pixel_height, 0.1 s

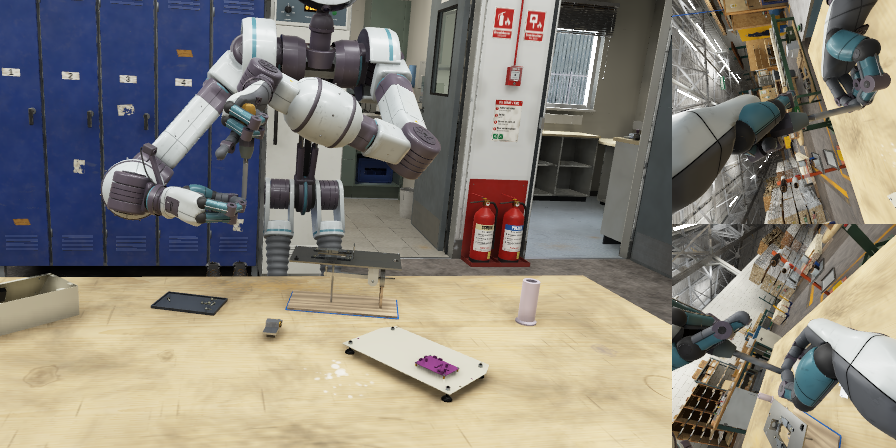R -171 269 1217, 94 2 34, 34 15 -93, 0, tips 22 51 133, 28 67 136, 9 54 85. L -123 129 1172, 62 42 -66, 71 7 70, 0, tips 85 -118 98, 31 -40 86, 7 -44 69. Base. Camera 532, 2 24 97, 100 -6 0

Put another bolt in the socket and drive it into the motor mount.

R244202265500500500500t504503499i500497499m500500500 L268140401499500499500t499500501i500499494m500495499
